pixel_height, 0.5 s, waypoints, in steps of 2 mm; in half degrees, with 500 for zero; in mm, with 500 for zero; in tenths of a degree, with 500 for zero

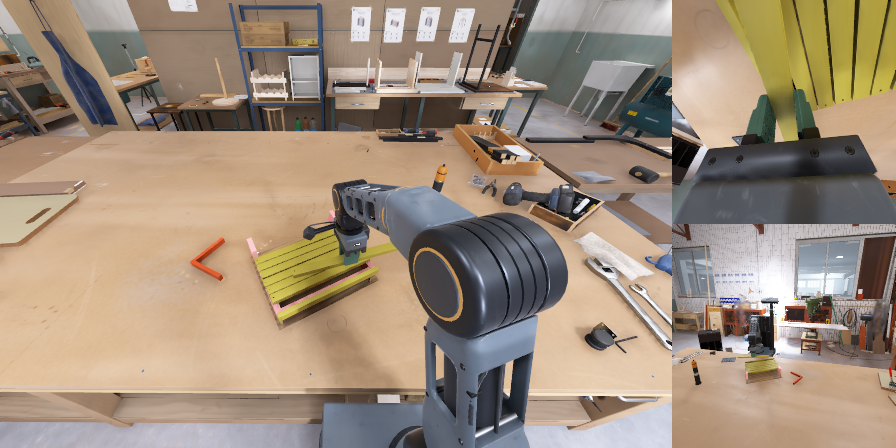R 34 487 446, 0 100 0, -32 0 95, 26. Base. Camera 1382, 0 65 76, 100 0 0

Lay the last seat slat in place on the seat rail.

R329272433499480500474 B500500500
